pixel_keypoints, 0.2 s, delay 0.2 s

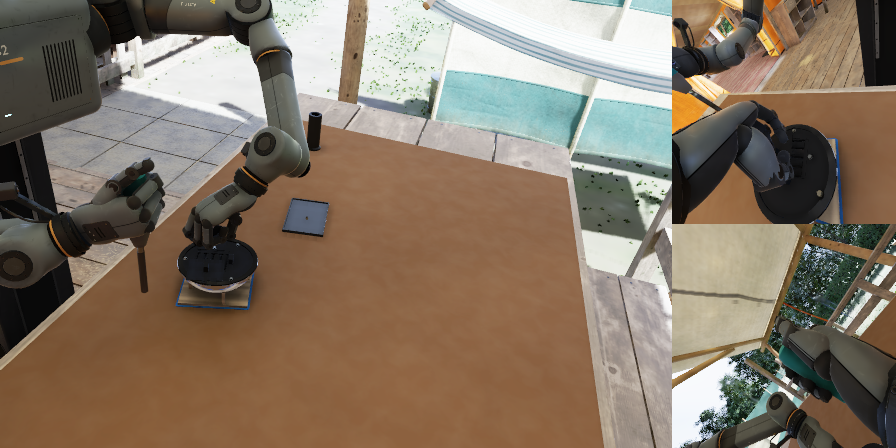R -258 -79 791, 47 -70 54, 86 21 -47, 0, tips 69 94 78, 24 36 85, 6 25 71, -12 22 63. L -236 39 1034, -17 82 55, 81 -21 55, 3, tips 17 -33 107, 25 -60 109, 6 -44 75, -13 -40 66. Base. Camera 1478, 10 -83 -55

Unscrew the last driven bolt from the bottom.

R266503499319415500329419500t498501501i500499494m500501495r500502494 L376452505378530503370532509t500500500i499501500m500500500r500500500 B500500500
